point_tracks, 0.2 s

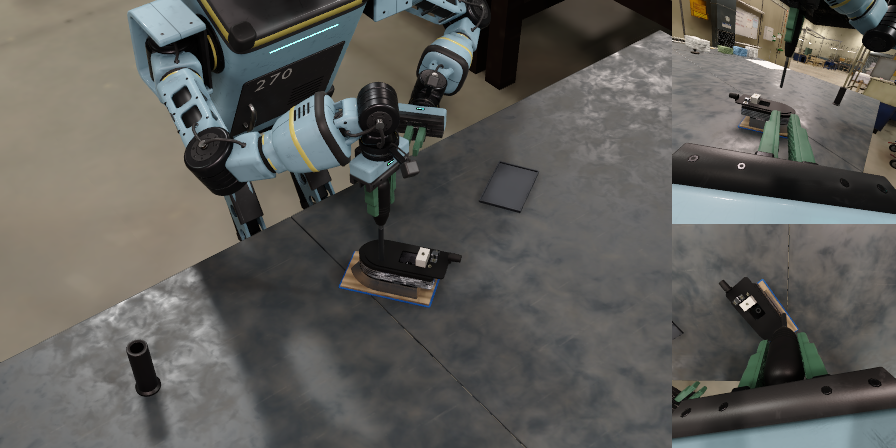R 82 -39 1689, 5 73 68, -65 54 -53, 35. L 158 -160 1966, -25 70 -67, -97 -15 21, 12. Base. Camera 2164, -4 -72 -69
0: (378.4, 149.9, 1.608)
1: (389.3, 193.7, 1.704)
2: (370.3, 209.7, 1.675)
10: (420.5, 112.9, 2.047)
11: (402.3, 146.7, 1.970)
12: (416.9, 148.6, 1.963)
base: (0.000, 0.000, 0.000)

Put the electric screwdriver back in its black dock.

0: (353.4, 156.2, 1.593)
1: (359.3, 205.4, 1.679)
2: (351.7, 210.9, 1.669)
10: (420.4, 112.8, 2.048)
11: (402.2, 146.5, 1.970)
12: (416.9, 148.4, 1.963)
